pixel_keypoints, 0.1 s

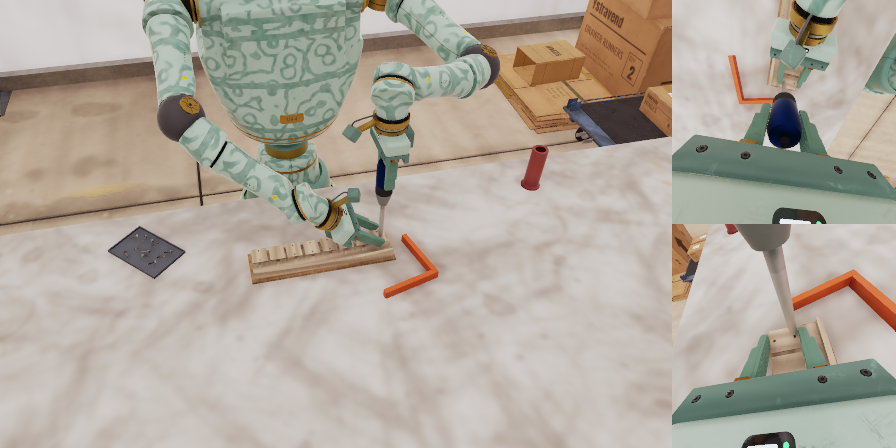R 89 22 1314, 79 30 54, 22 68 -70, 40. L 102 -95 1186, -1 72 69, -23 -67 70, 37. Base. Camera 1711, 0 -73 -69

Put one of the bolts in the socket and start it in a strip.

R497489500537509490540518511 L553357501546420498552441504
